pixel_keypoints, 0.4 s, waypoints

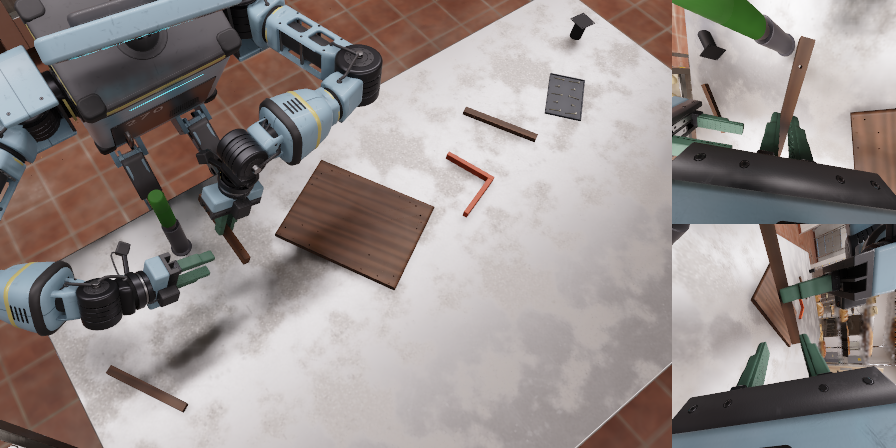R -259 80 1127, 75 -29 59, 33 -61 -72, 43. L -229 5 1175, -30 63 72, 75 -31 58, 12. Base. Camera 1961, 1 -48 -88

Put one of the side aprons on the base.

R289676458340656472353642482 L425434537422485537414486547 B500500500
